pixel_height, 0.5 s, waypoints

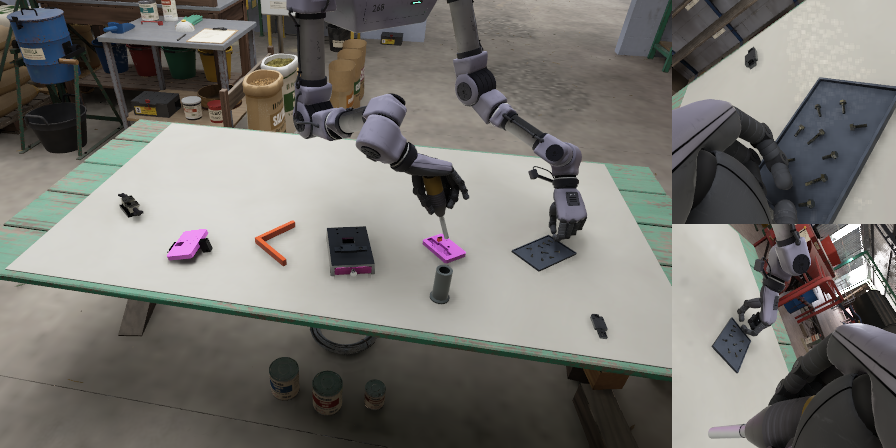R 242 590 917, 34 90 -26, 88 -20 43, 25, tips 15 22 124, 22 63 125, 5 60 125, -11 55 122, -36 83 110. L 622 805 1087, 0 100 1, -4 -1 100, 1, tips 16 -34 108, 22 -58 110, 5 -43 74, -11 -40 66, -27 -38 59. Base. Camera 827, 1 58 82, 100 -1 0

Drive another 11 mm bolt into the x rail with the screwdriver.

R440202239500500500485t506540485i498474488m500488494r500500500l500500500 L550242001500500500500t500500500i500500500m500500500r500500500l500500500 B500500500
